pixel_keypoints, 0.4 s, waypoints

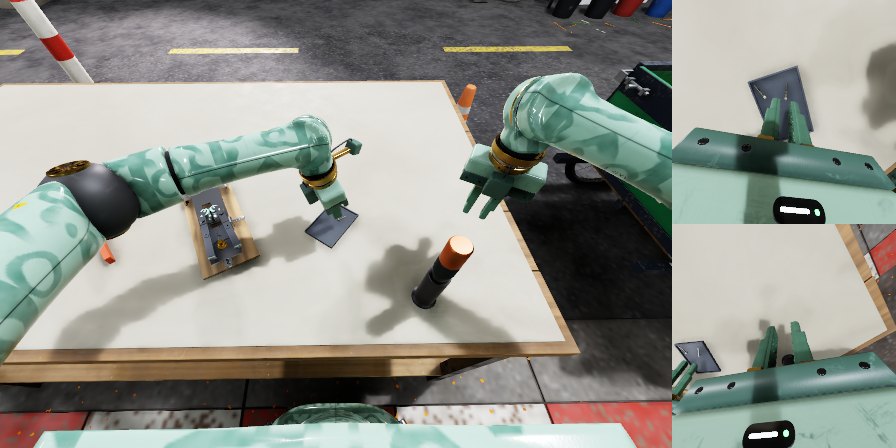R 272 -29 516, 0 58 82, 88 39 -28, 20. L -2 -32 609, 21 48 85, 42 74 -53, 12. Base. Camera 524, 0 -58 -81

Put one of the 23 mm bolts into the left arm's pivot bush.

R671405499 L492428506509482507501469506
